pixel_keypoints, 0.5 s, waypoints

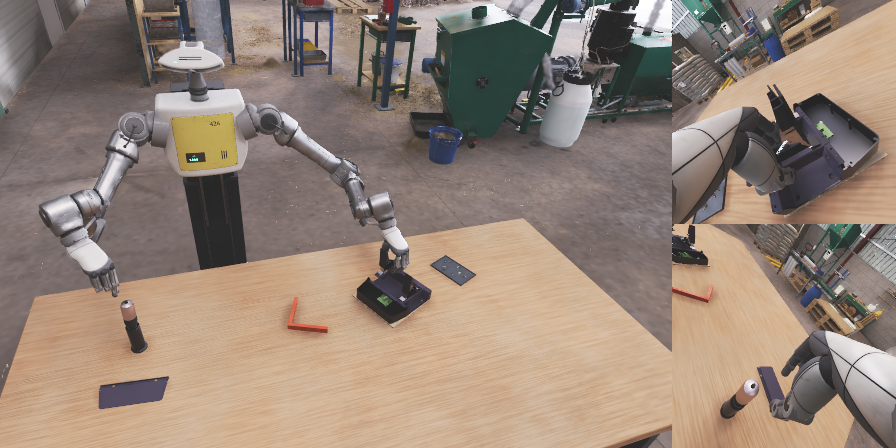R -619 173 1199, -3 82 58, 78 38 -49, 24, tips 14 22 134, 16 79 136, 7 47 80, -11 44 71. L 196 156 1584, -10 83 55, -65 -48 60, 21, tips 16 -32 134, 24 -69 135, 6 -69 135, -11 -69 131. Base. Camera 1892, 4 -81 -58

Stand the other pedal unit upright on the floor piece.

R261542500268587502279599498t500500500i500500500m500500500r500500499 L558527505550564501555570507t496468487i498517494m500511495r499504498
